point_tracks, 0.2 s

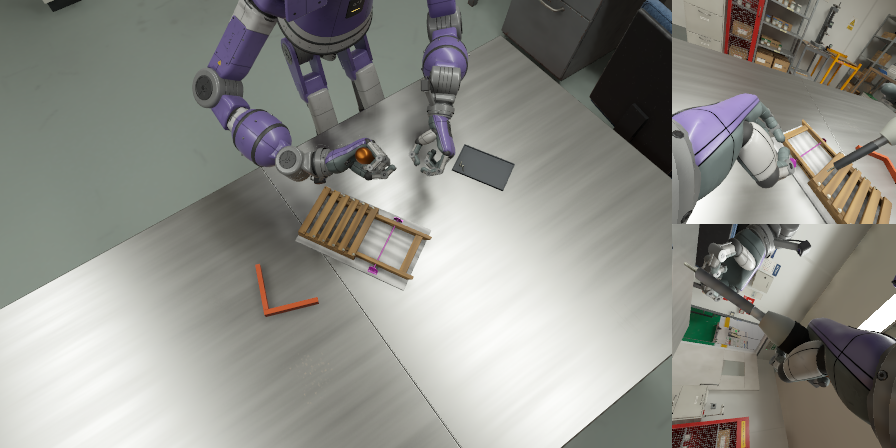R 115 -98 986, 72 60 -34, 60 -79 -12, 0, tips 36 65 101, 20 37 70, 6 35 69, -9 32 64. L 199 -132 1147, -62 71 32, -64 -70 32, 2, tips 17 -34 106, 18 -60 108, 7 -43 72, -10 -40 64. Base. Camera 1100, -3 -45 -89
0: (348.0, 145.3, 1.027)
1: (387.0, 180.1, 0.987)
2: (392.8, 172.5, 0.985)
3: (0.036, 0.065, 0.101)
4: (0.020, 0.037, 0.070)
5: (0.006, 0.035, 0.069)
6: (-0.009, 0.032, 0.064)
10: (451.0, 130.9, 1.108)
11: (413.4, 165.9, 1.150)
12: (419.6, 171.9, 1.143)
13: (0.017, -0.034, 0.106)
14: (0.018, -0.060, 0.108)
15: (0.007, -0.043, 0.072)
16: (-0.010, -0.040, 0.064)
base: (0.000, 0.000, 0.000)

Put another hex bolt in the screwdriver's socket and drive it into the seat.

0: (324.6, 145.6, 1.047)
1: (362.6, 180.2, 1.012)
2: (368.5, 173.1, 1.012)
3: (0.034, 0.070, 0.099)
4: (0.021, 0.046, 0.055)
5: (0.006, 0.045, 0.056)
6: (-0.009, 0.044, 0.054)
10: (439.0, 134.2, 1.112)
11: (403.4, 168.4, 1.168)
12: (409.6, 174.7, 1.161)
15: (0.006, -0.044, 0.073)
16: (-0.010, -0.040, 0.066)
